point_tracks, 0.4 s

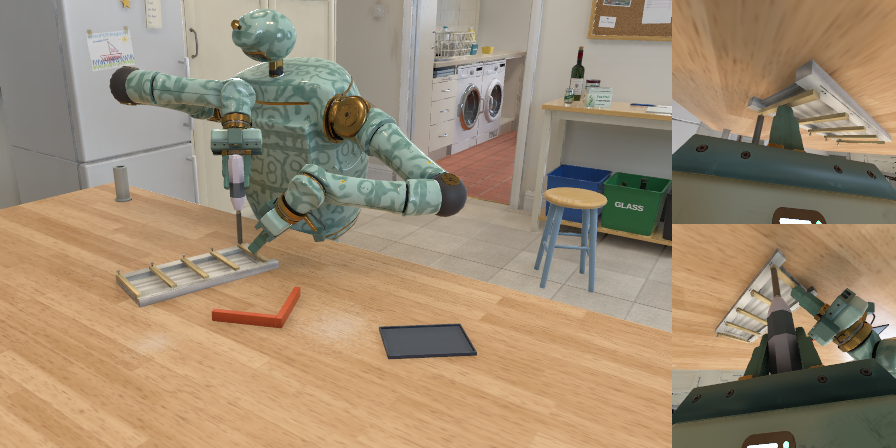R -221 -91 1308, 3 98 -21, 100 -2 7, 33. L -181 51 1311, -62 61 49, -38 31 -87, 0. Base. Camera 1286, 1 -94 -33
0: (235.9, 131.4, 1.332)
1: (223.7, 182.5, 1.306)
2: (247.7, 182.2, 1.310)
10: (285.3, 212.2, 1.253)
11: (251.9, 247.2, 1.302)
12: (256.3, 244.1, 1.320)
base: (0.000, 0.000, 0.000)

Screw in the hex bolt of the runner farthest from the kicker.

0: (235.8, 133.4, 1.332)
1: (225.8, 184.6, 1.306)
2: (245.3, 184.3, 1.309)
10: (285.1, 212.7, 1.253)
11: (251.8, 247.7, 1.302)
12: (256.2, 244.6, 1.320)
